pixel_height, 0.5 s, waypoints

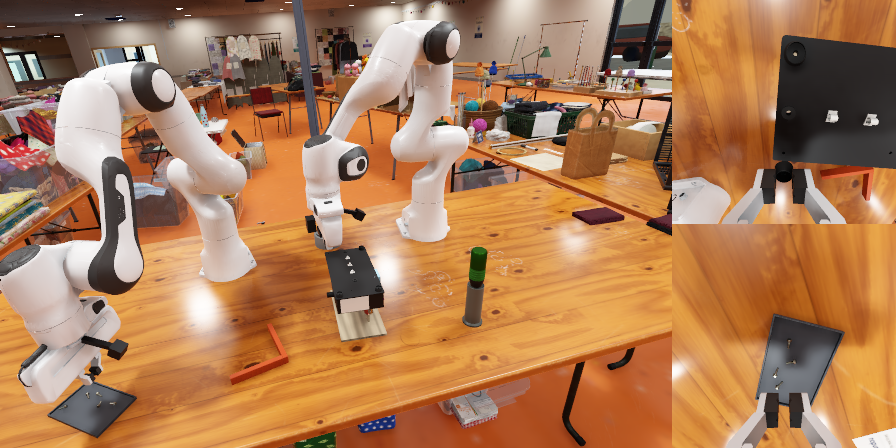R -541 563 554, 7 100 3, -13 4 -99, 9. L -58 482 900, 0 100 0, 24 0 -97, 13. Camera 651, -3 43 90, 100 7 0

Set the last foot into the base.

R088377080497509508501 L327241170500500500496
